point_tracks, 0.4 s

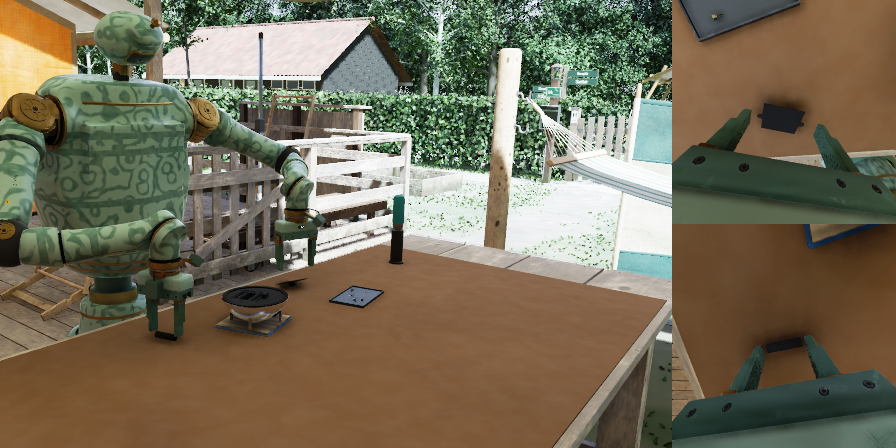R -364 221 1332, -4 98 20, 92 11 -38, 56. L -110 108 1700, -3 98 20, -82 9 -57, 88. Base. Camera 522, 3 -98 -20
0: (163.9, 272.5, 1.308)
1: (150.6, 323.5, 1.346)
2: (179.5, 329.7, 1.318)
10: (295.5, 219.5, 1.677)
11: (277.4, 265.1, 1.670)
12: (311.3, 260.2, 1.731)
base: (0.000, 0.000, 0.000)

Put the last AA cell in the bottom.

0: (163.9, 273.6, 1.311)
1: (155.5, 325.7, 1.343)
2: (174.5, 329.7, 1.324)
10: (295.3, 219.7, 1.677)
11: (277.2, 265.3, 1.670)
12: (311.1, 260.3, 1.732)
